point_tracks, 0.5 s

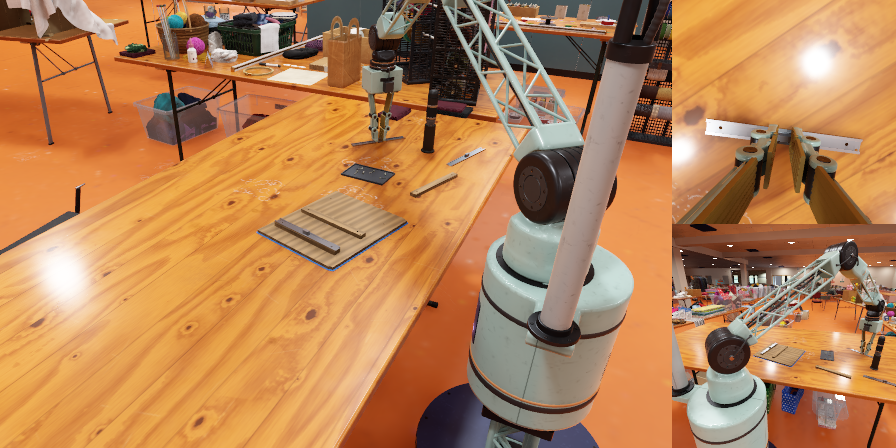R 156 -327 1950, -1 86 51, 93 -18 33, 17. Base. Camera 728, 1 -87 -50
0: (379.7, 100.7, 1.890)
1: (373.4, 133.7, 1.944)
2: (382.5, 132.4, 1.956)
base: (0.000, 0.000, 0.000)

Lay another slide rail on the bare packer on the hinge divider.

0: (380.2, 91.7, 1.873)
1: (375.9, 124.9, 1.930)
2: (380.9, 124.2, 1.937)
